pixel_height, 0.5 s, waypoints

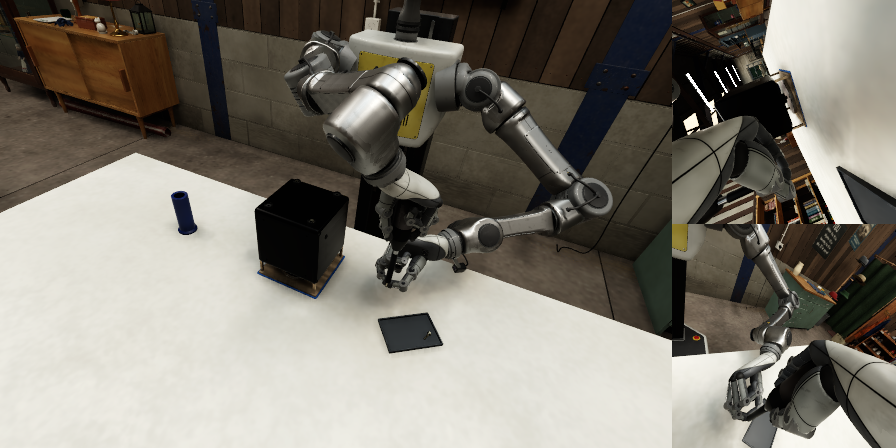R 144 376 467, 0 100 1, 97 0 25, 27, tips 15 27 134, 26 69 136, 7 70 135, -12 47 60. L 143 517 469, -56 27 -79, 82 4 -57, 0, tips 19 -45 122, 19 -58 123, 7 -48 70, -11 -45 62. Base. Camera 599, 4 62 79, 100 -7 0

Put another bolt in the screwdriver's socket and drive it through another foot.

R400230225499507501485t502530490i498486496m498485494r500500500 L387283082t498496498i501503499m500500500r500500500 B500499500
